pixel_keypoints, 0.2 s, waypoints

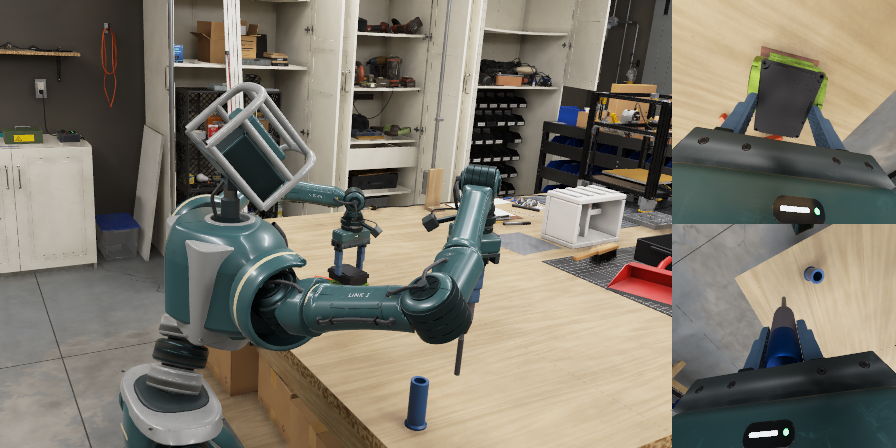R 245 126 1226, -6 96 28, -32 -28 90, 35. L 38 130 1926, -7 96 28, -76 13 -63, 71. Base. Camera 795, 6 -96 -28

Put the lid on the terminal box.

R637506500632601513626595487 L515506500501568501522561499
